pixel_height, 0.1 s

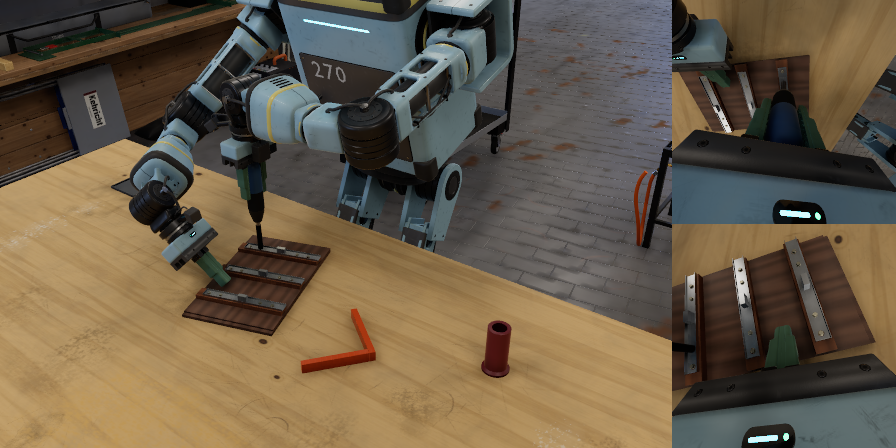R -255 811 1202, 65 71 -29, -41 0 -91, 0. L -193 673 1326, 1 100 0, 63 0 77, 35. Base. Camera 836, -2 50 87, 100 3 0

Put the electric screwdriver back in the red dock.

R222280019500500500500 L253190159500500500465 B500500500
